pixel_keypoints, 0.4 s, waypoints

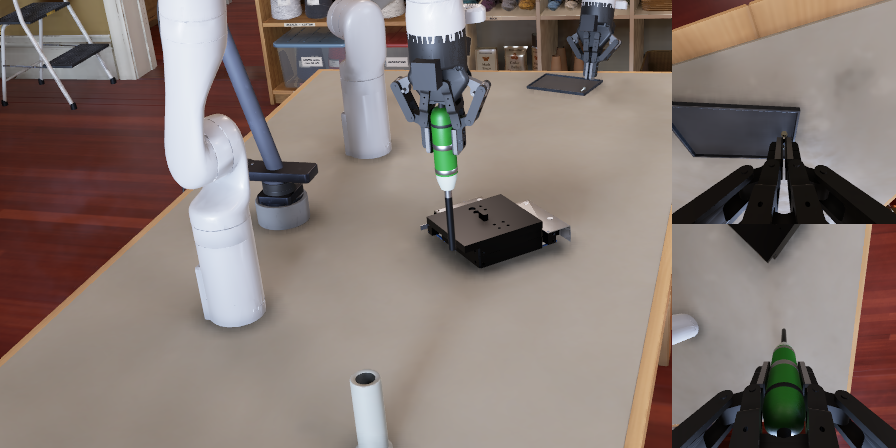R 144 -119 1389, 11 89 44, 90 10 -43, 31. L 588 -359 2392, -8 98 17, 82 16 -55, 2. Camera 851, -12 -89 -44

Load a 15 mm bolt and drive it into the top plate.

R599233501598360497613362506 L756170483749250483744249482
